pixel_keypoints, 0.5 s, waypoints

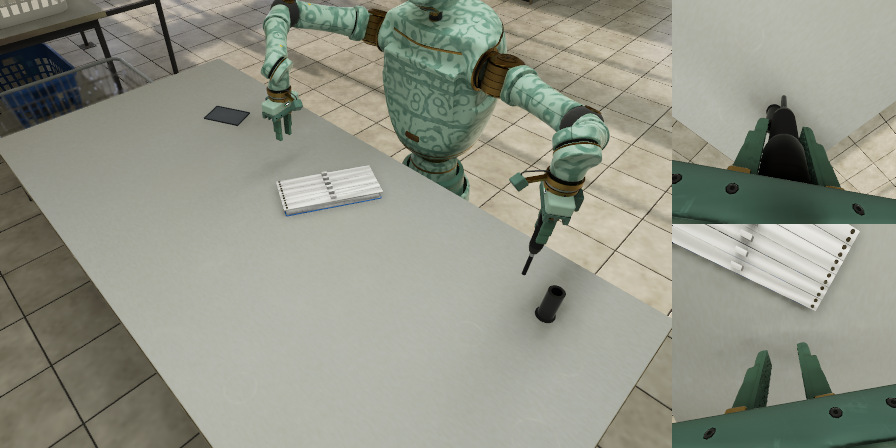R -159 -275 1422, 1 72 70, -60 56 -57, 30. L 433 15 986, 1 72 70, 24 -68 70, 34. Base. Camera 965, -1 -72 -70

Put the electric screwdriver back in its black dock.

R443310501452358500442369500 L767454475742509474746531480 B500501500
